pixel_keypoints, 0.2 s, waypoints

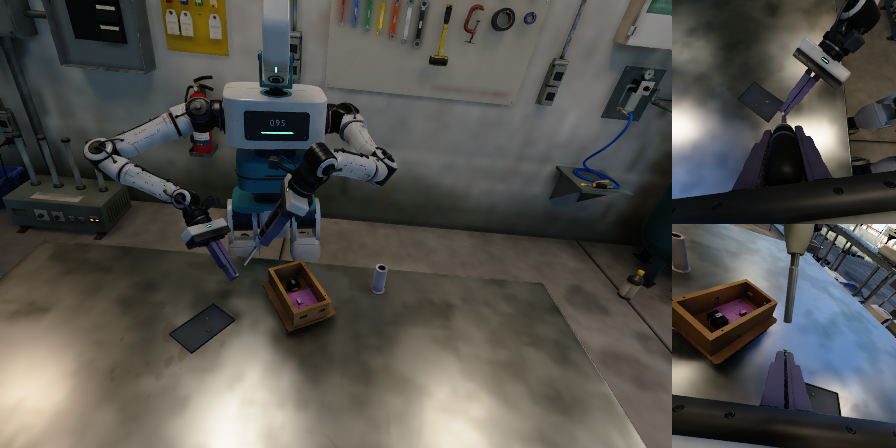R -289 142 1055, 56 82 -12, -50 22 -84, 2. L -182 29 972, -57 68 47, -14 -64 76, 34. Base. Camera 855, 9 -83 -56

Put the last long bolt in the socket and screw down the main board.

R375520502400570496396573503 L452471505427510500427527508 B500500500
